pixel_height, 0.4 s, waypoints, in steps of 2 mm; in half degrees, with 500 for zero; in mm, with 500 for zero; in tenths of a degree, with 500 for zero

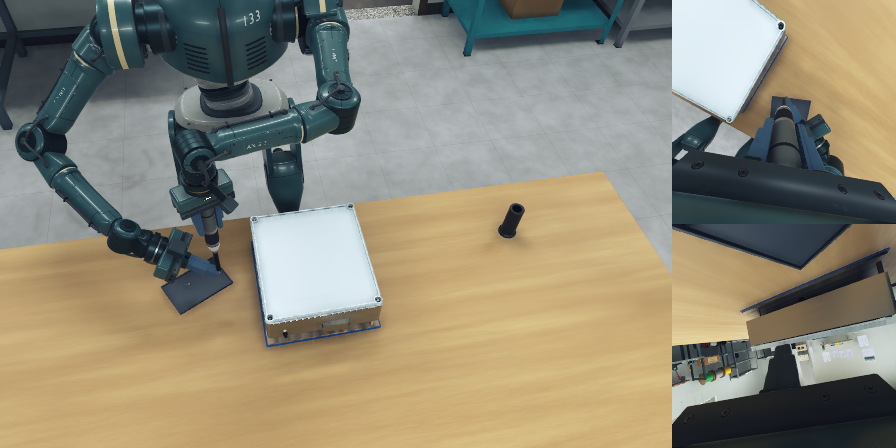R -231 1098 716, 90 40 -14, 15 0 99, 0. L -218 927 715, 0 100 -1, -84 0 -55, 30. Base. Camera 1978, 3 79 62, 100 -4 0

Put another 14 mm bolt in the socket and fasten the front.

R213270440500500500500 L208224525499434500470 B500500500
